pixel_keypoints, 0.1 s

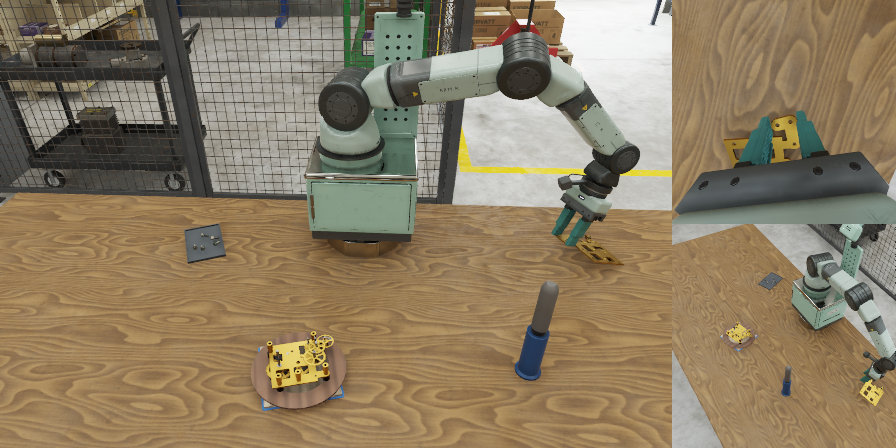R 558 29 1249, -30 83 46, -39 -55 74, 35. Camera 806, -3 -82 -57

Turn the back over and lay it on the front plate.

R751447505725512516720505495
